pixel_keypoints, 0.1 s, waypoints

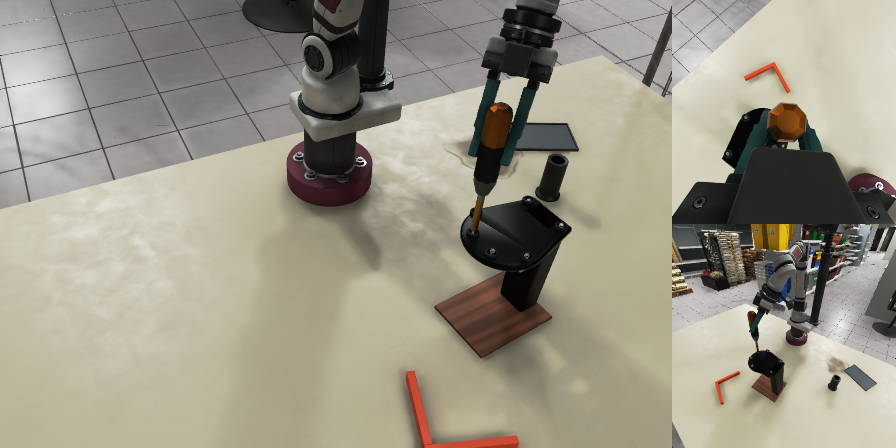R 198 -92 854, -24 93 27, -90 -32 30, 30. Camera 871, 2 -72 -69

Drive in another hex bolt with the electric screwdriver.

R683237489661382494646376483
